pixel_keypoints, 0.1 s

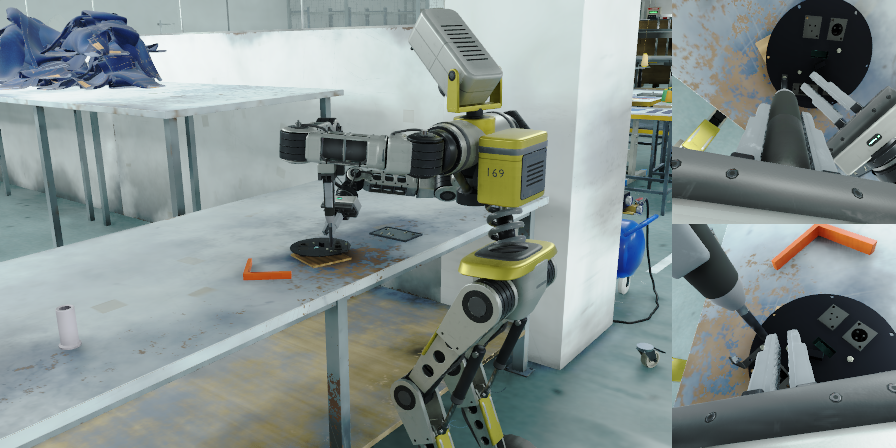R -21 20 2021, -39 77 -51, -84 -6 54, 10. L -16 -65 1950, 4 96 28, 14 -28 95, 30. Base. Camera 649, -3 -96 -27

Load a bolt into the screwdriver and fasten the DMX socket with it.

R514449506504495506495497511 L492399499495459497492464501 B500500500
